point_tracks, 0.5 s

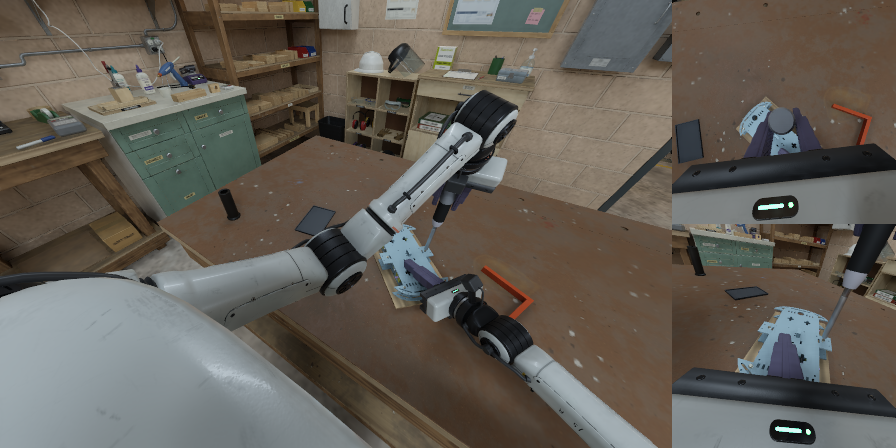R 203 113 617, -35 -34 87, 93 -26 28, 0. L 270 -55 553, 23 36 90, 87 33 -36, 34. Base. Head 33 43. Camera 558, 0 -73 -68
0: (442.2, 290.2, 0.513)
1: (405.6, 265.2, 0.615)
2: (411.7, 262.9, 0.620)
10: (457.2, 173.6, 0.444)
11: (456.2, 204.1, 0.543)
12: (433.2, 197.6, 0.562)
base: (0.000, 0.000, 0.000)
head: (0.576, 0.750)

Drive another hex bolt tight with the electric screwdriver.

0: (442.0, 291.1, 0.515)
1: (405.5, 266.6, 0.617)
2: (411.7, 264.3, 0.623)
10: (457.0, 175.4, 0.449)
11: (453.9, 204.7, 0.549)
12: (435.2, 199.4, 0.565)
